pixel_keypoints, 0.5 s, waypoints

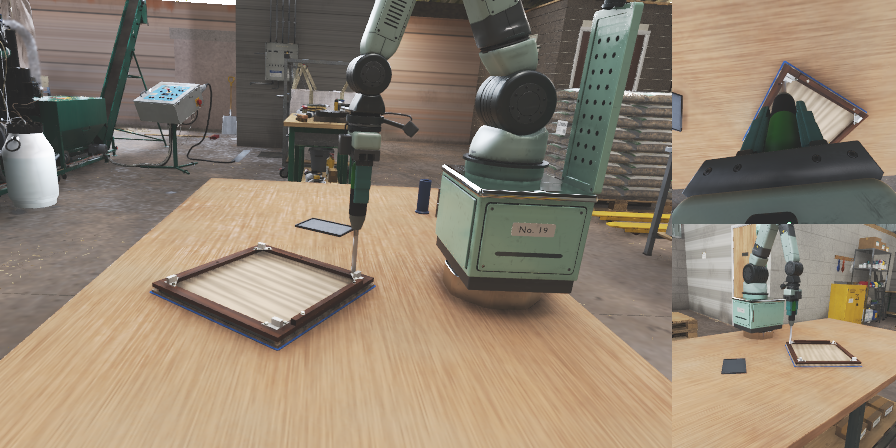R 46 -58 903, -6 96 28, 11 29 -95, 35. Camera 396, 5 -96 -29

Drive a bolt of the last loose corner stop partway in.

R526362500520451495524458506
